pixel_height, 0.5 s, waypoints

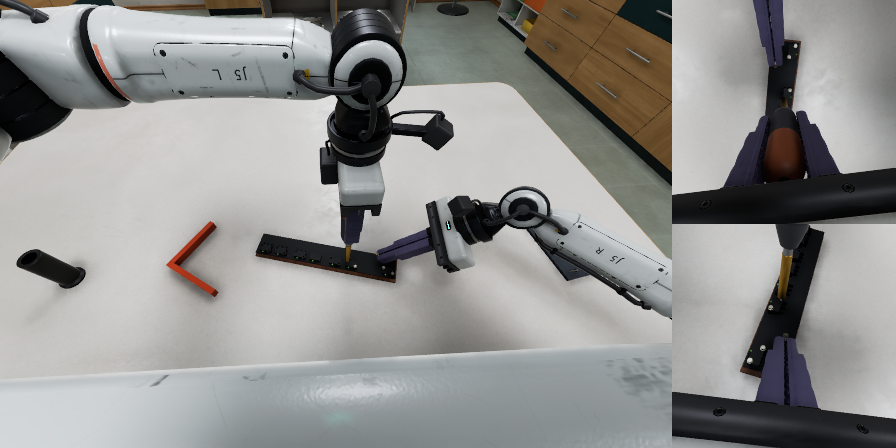R 104 491 249, -71 70 3, 4 -1 100, 2. L 26 363 240, 0 100 0, 5 0 -100, 32. Base. Camera 522, 0 83 56, 100 0 0

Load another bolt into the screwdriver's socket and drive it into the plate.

R383257024499500499498 L350227154500500500490 B500500500
